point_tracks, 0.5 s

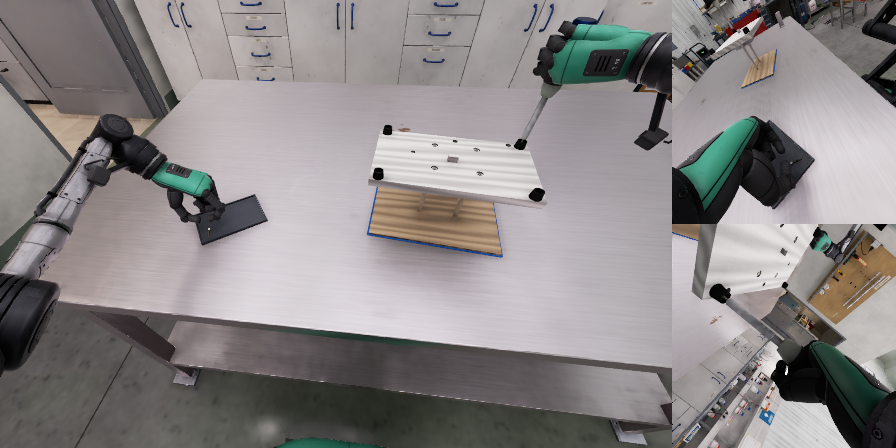R 366 -293 497, 4 -68 73, -99 9 14, 0, tips 35 64 103, 21 39 66, 5 37 66, -10 34 62, -22 33 58. L -281 -4 622, 6 78 62, -99 10 -3, 4, tips 18 -33 107, 18 -60 108, 6 -44 74, -10 -40 66, -22 -40 59. Base. Head 7 39. Camera 490, -2 -66 -75
0: (589.1, 74.4, 0.409)
1: (553.8, 52.0, 0.495)
2: (541.2, 54.0, 0.498)
3: (0.035, 0.064, 0.103)
4: (0.021, 0.039, 0.066)
5: (0.005, 0.037, 0.066)
6: (-0.010, 0.034, 0.062)
7: (-0.022, 0.033, 0.058)
10: (183.2, 171.7, 0.547)
11: (199.2, 221.8, 0.621)
12: (210.3, 220.7, 0.622)
13: (0.018, -0.033, 0.107)
14: (0.018, -0.060, 0.108)
15: (0.006, -0.044, 0.074)
16: (-0.010, -0.040, 0.066)
17: (-0.022, -0.040, 0.059)
base: (0.000, 0.000, 0.000)
head: (0.114, 0.681)

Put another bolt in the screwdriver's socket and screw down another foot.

0: (587.8, 76.4, 0.412)
1: (552.8, 54.1, 0.499)
2: (540.2, 56.1, 0.502)
3: (0.034, 0.065, 0.103)
4: (0.021, 0.047, 0.057)
5: (0.005, 0.046, 0.061)
6: (-0.010, 0.042, 0.056)
7: (-0.021, 0.040, 0.048)
10: (183.1, 171.7, 0.547)
11: (199.2, 221.8, 0.621)
12: (210.2, 220.7, 0.622)
13: (0.018, -0.034, 0.106)
16: (-0.010, -0.040, 0.065)
17: (-0.022, -0.040, 0.060)
